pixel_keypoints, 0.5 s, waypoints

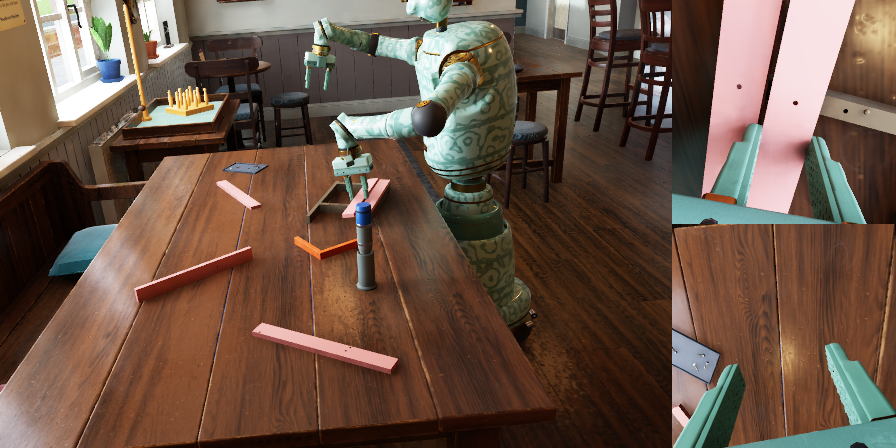R -75 -534 2322, -14 91 38, 96 4 27, 62. L 71 -88 1824, 21 92 34, -93 8 35, 34. Base. Camera 683, -6 -92 -39

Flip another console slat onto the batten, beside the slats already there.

R484246500 L514399501512457502532454499 B500500500
